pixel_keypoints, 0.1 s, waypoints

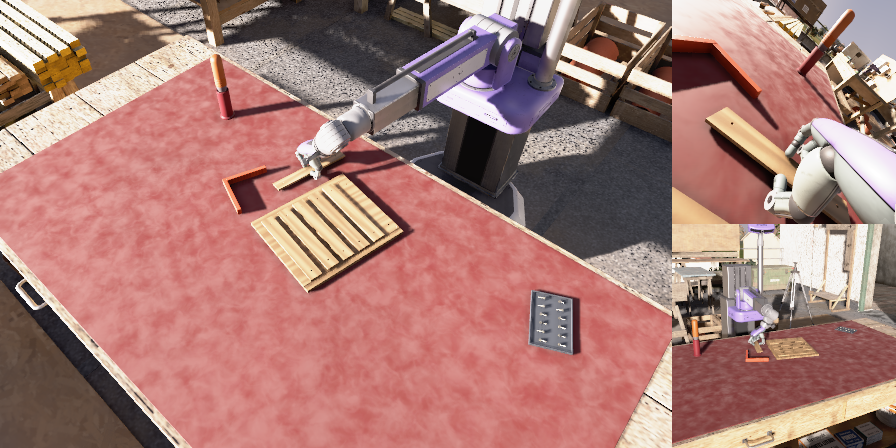R -78 -154 1535, 2 65 76, -59 -60 54, 9, tips 18 27 104, 17 69 105, 7 33 70, -8 29 64, -17 32 56. Base. Camera 1092, 0 -63 -77

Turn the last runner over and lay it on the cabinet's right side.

R470368492475419494471413491t500505498i501493498m500500500r500500499l500500501 B499500500
